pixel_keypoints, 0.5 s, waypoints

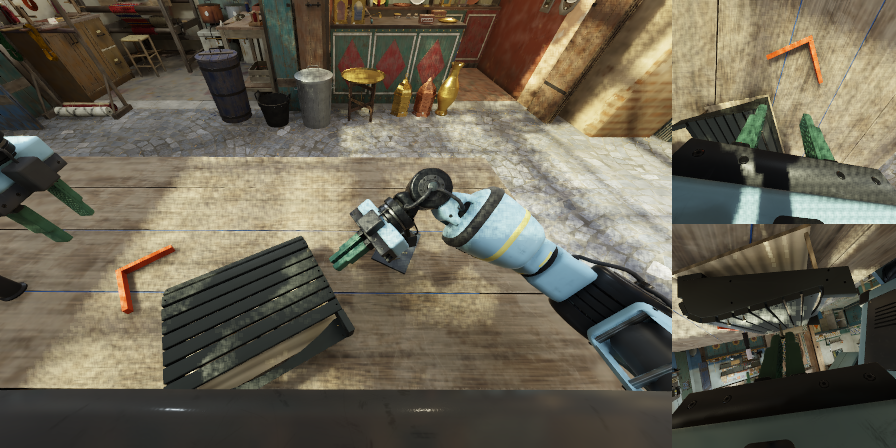R 5 72 431, -76 63 14, 44 66 -60, 6. L -437 -4 370, 0 64 77, -6 -77 64, 46. Base. Head 0 50. Camera 537, 0 -64 -77

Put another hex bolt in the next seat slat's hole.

R539514516488564498492576508 L150402501 E500500
